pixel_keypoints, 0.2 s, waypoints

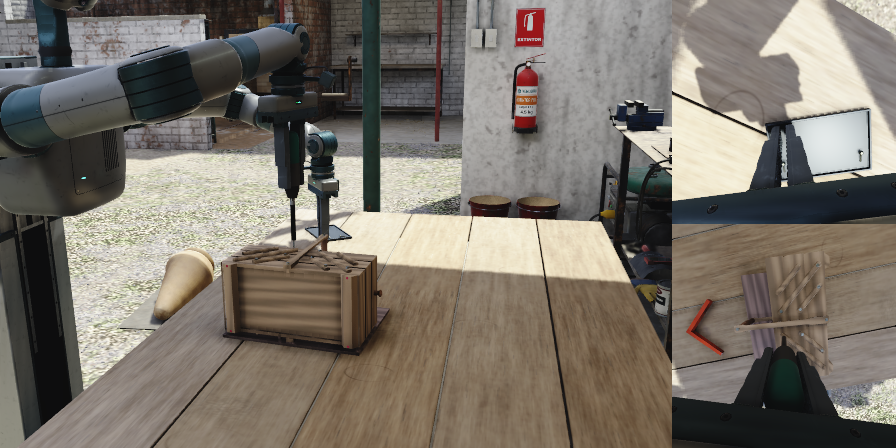R -87 -85 1335, 2 96 27, -55 23 -80, 32. L -36 27 1984, 2 96 27, -35 -25 90, 7. Base. Camera 1329, -2 -96 -26

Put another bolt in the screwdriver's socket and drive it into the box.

R452341500461430497448436503 L485453503484511504488515501 B500500500
